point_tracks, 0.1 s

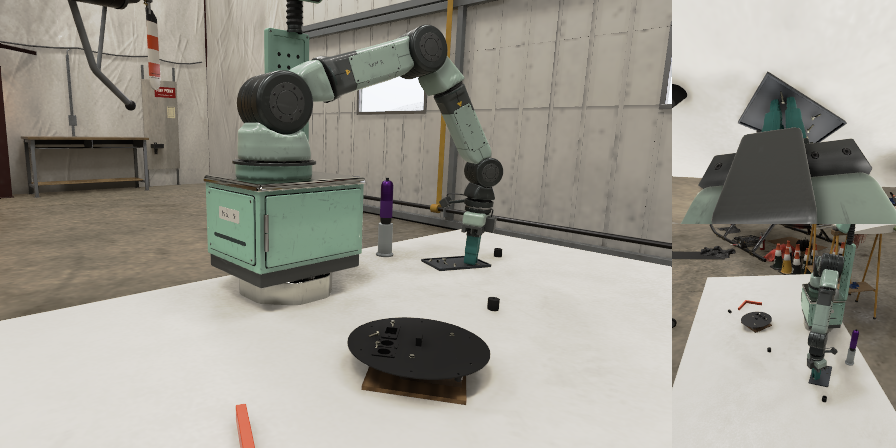R 344 88 1240, -8 97 21, -45 16 -88, 10. Camera 1091, 2 -98 -19
0: (476.5, 211.4, 1.215)
1: (471.2, 256.3, 1.253)
2: (468.7, 258.9, 1.227)

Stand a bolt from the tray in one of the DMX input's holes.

0: (476.3, 212.2, 1.216)
1: (471.1, 257.0, 1.254)
2: (468.6, 259.6, 1.228)
